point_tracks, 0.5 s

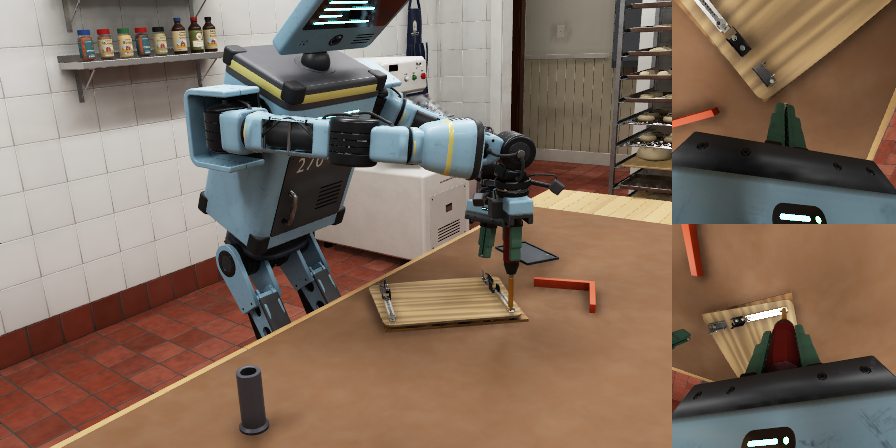R 357 56 1292, 7 96 29, 5 28 -96, 30. L 357 68 1524, -10 98 16, -66 -19 72, 2. Base. Camera 1352, -6 -96 -29
0: (511.4, 193.3, 1.257)
1: (506.9, 246.6, 1.316)
2: (514.8, 254.6, 1.267)
10: (490.8, 202.0, 1.504)
11: (480.2, 250.4, 1.532)
12: (487.8, 252.4, 1.516)
base: (0.000, 0.000, 0.000)

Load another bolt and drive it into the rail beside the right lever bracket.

0: (511.3, 195.9, 1.258)
1: (509.1, 251.3, 1.303)
2: (512.3, 254.6, 1.283)
10: (481.0, 216.1, 1.456)
11: (468.7, 266.0, 1.479)
12: (475.6, 268.1, 1.464)
